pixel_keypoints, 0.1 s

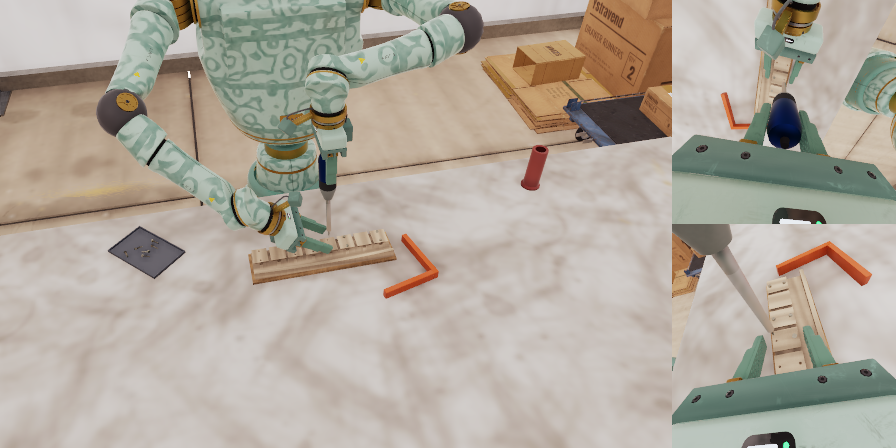R -29 32 1285, 79 30 54, 23 67 -70, 52. L -15 -107 1176, -1 72 69, -23 -67 70, 37. Base. Camera 1711, 0 -73 -69

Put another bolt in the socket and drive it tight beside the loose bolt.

R443498503485506501491537505 L490347500489411497494432503
